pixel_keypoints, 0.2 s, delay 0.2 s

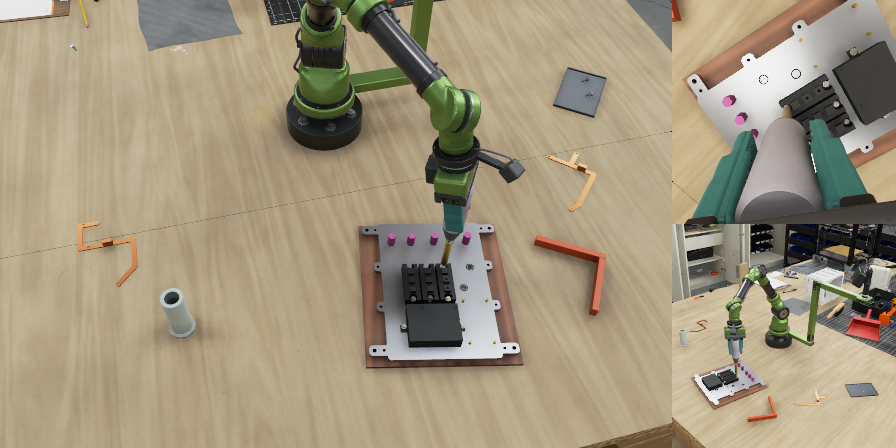R 201 -17 1069, 16 65 75, -34 75 -58, 40. Camera 1033, 0 -61 -79

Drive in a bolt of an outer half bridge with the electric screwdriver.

R618411507623472504616505510
